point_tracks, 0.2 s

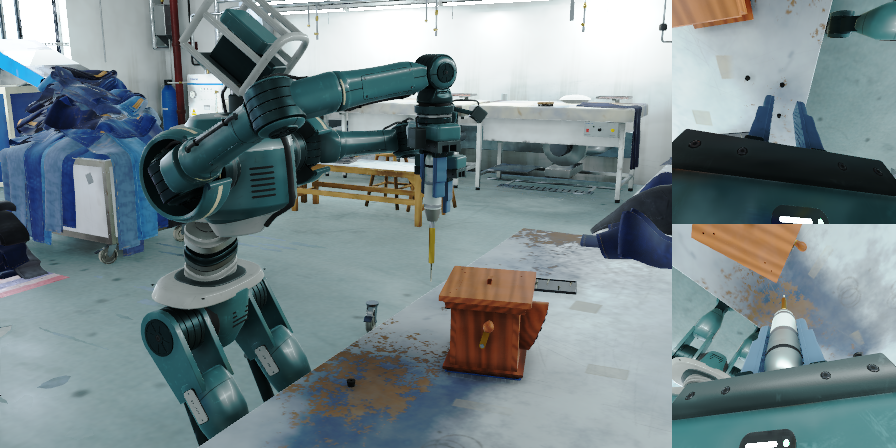R 177 -64 1280, 2 97 24, 37 22 -90, 32. L 240 -41 1625, 2 97 24, -78 -13 61, 25. Base. Camera 623, -2 -97 -24
0: (432.7, 121.7, 1.252)
1: (424.8, 185.5, 1.304)
2: (438.9, 190.3, 1.257)
10: (439.3, 153.7, 1.596)
11: (430.1, 204.2, 1.639)
12: (447.2, 206.5, 1.611)
base: (0.000, 0.000, 0.000)

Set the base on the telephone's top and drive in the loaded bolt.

0: (446.4, 122.4, 1.278)
1: (442.7, 186.3, 1.315)
2: (448.3, 188.1, 1.297)
10: (439.2, 153.7, 1.596)
11: (429.9, 204.2, 1.638)
12: (447.1, 206.5, 1.611)
